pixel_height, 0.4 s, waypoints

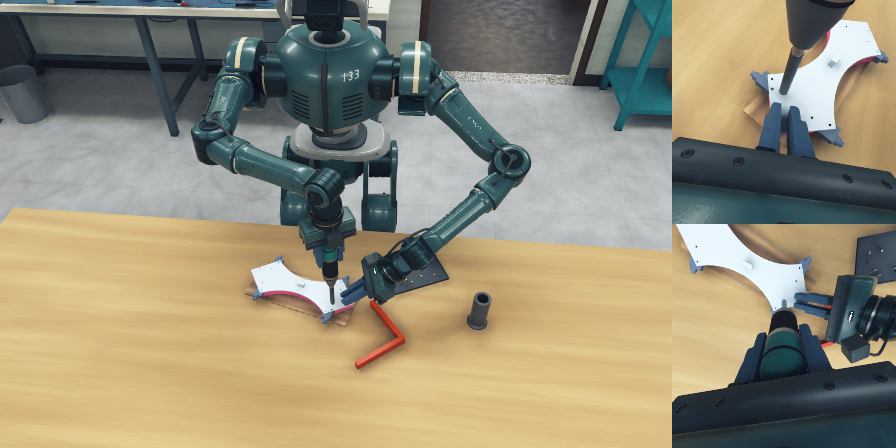R -49 918 790, 0 100 1, 93 0 38, 36. L -14 1076 799, -77 64 -9, -12 0 99, 9. Base. Camera 1123, -3 72 70, 100 4 0

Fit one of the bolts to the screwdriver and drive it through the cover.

R329259199500500500490 L346297043501500499501 B500500500
